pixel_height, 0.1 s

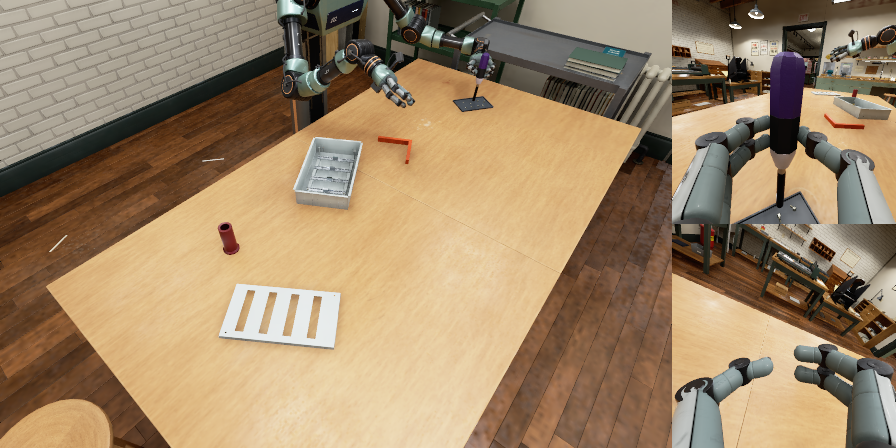R 210 572 1027, 61 36 -71, -52 -49 -70, 20, tips 0 -19 129, 12 18 131, -12 18 131. L 587 719 1543, -23 2 -97, -97 0 23, 24, tips 0 21 145, 12 -20 146, -12 -20 146. Base. Camera 877, -1 72 69, 100 1 0

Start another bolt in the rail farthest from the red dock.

R409103305t500501500i500500500m500500500 L480072154500500500485t500477490i500518494m500518493 B500500500
